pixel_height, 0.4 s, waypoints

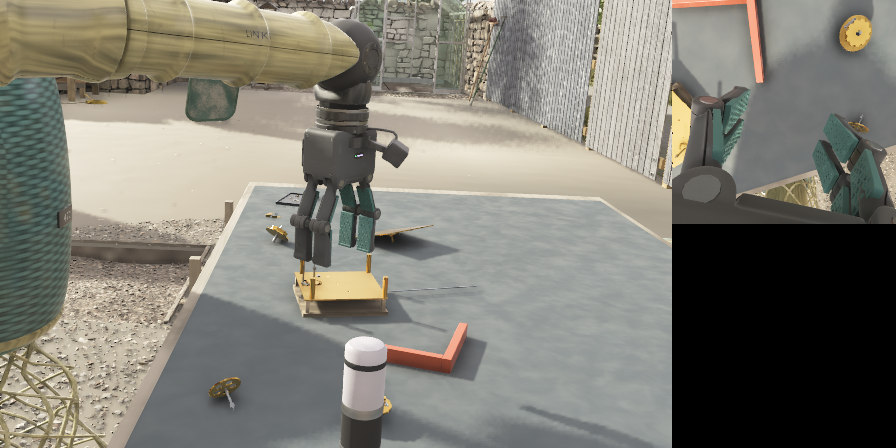R 11 266 891, 0 100 0, -63 0 -78, 75. Camera 428, 1 26 97, 100 -5 0

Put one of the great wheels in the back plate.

R352295126500453500496
